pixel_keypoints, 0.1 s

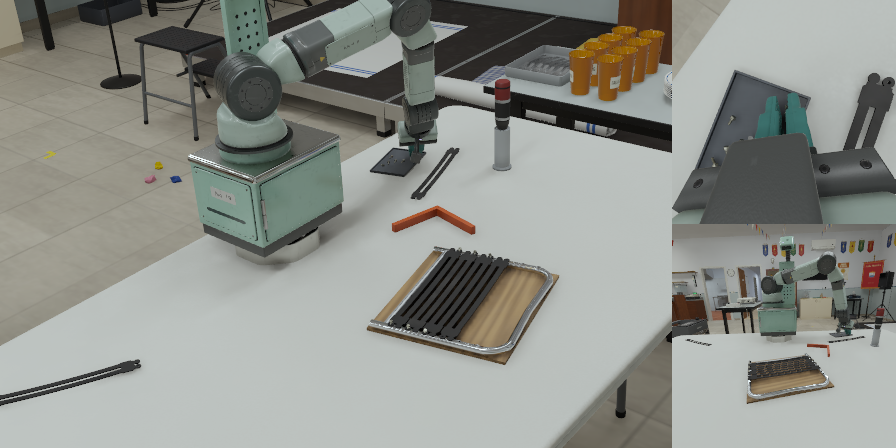R 207 -194 2405, 3 37 93, 100 -10 1, 10. Camera 1006, -8 -88 -47

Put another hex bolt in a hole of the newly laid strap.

R580356500574389500582388500
